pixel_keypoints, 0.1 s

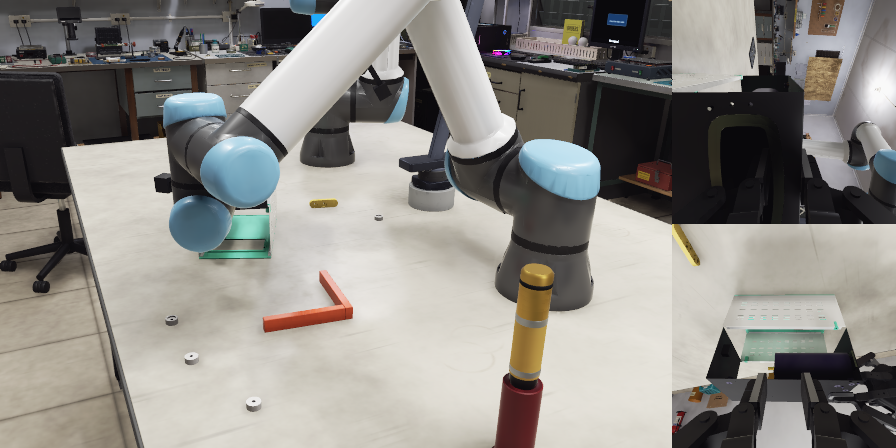R -40 -203 1147, -56 77 30, 2 38 -93, 30. L -184 -103 1073, -4 -37 93, -4 -93 -37, 22. Camera 471, 1 -93 -36

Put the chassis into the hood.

R515246500 L381445502390400504391418497
